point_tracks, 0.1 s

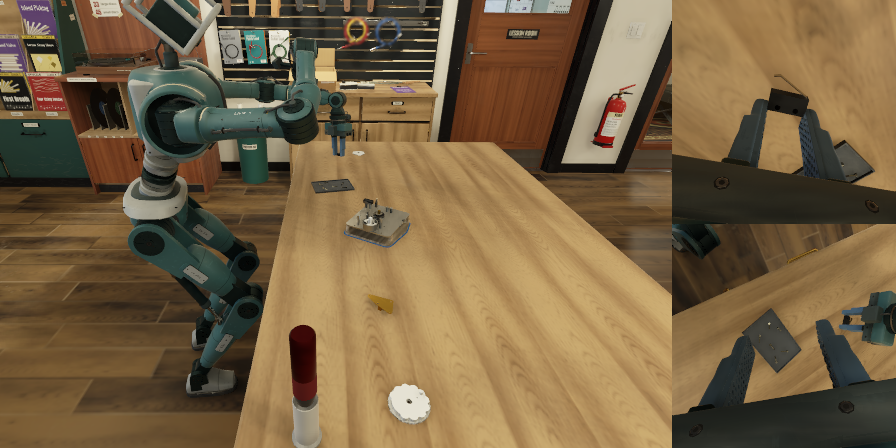R -114 -374 1234, -14 50 86, 16 -84 52, 54. L 11 -293 1584, 2 93 37, 74 24 -63, 29. Base. Camera 605, 1 -87 -50
0: (301.9, 75.8, 1.131)
1: (296.9, 114.7, 1.215)
2: (301.8, 98.9, 1.253)
10: (337.1, 122.1, 1.540)
11: (342.2, 152.6, 1.569)
12: (333.4, 151.2, 1.600)
base: (0.000, 0.000, 0.000)

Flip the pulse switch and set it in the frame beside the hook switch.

0: (310.4, 95.3, 1.130)
1: (301.7, 126.4, 1.231)
2: (310.4, 108.2, 1.255)
10: (333.4, 119.5, 1.518)
11: (337.4, 150.0, 1.530)
12: (333.5, 150.4, 1.543)
